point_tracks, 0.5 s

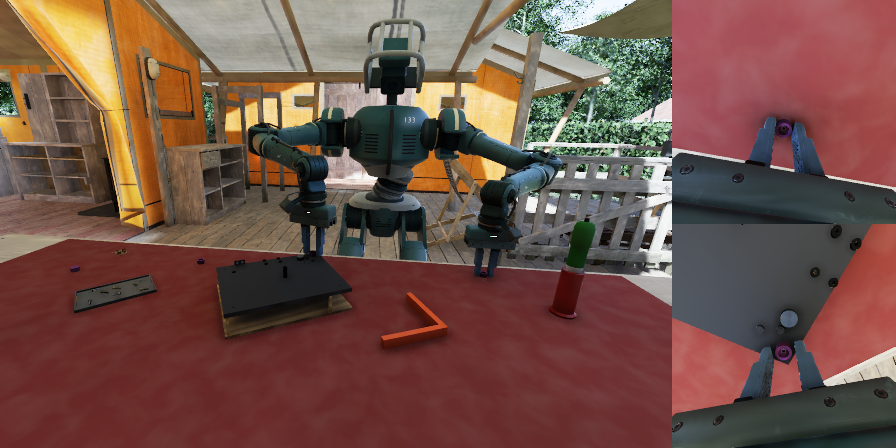R -59 67 800, -2 95 30, -89 -15 43, 27. L 390 125 817, -2 95 30, -99 -5 11, 21. Base. Camera 370, 2 -95 -30
0: (311.9, 203.6, 0.765)
1: (320.1, 250.5, 0.790)
2: (304.4, 247.1, 0.811)
10: (490.3, 227.2, 0.781)
11: (474.5, 269.8, 0.820)
12: (491.0, 270.9, 0.815)
base: (0.000, 0.000, 0.000)

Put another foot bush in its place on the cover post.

0: (311.3, 197.6, 0.760)
1: (319.4, 244.9, 0.786)
2: (303.9, 241.6, 0.806)
10: (492.0, 219.6, 0.775)
11: (477.8, 263.1, 0.812)
12: (490.8, 263.9, 0.809)
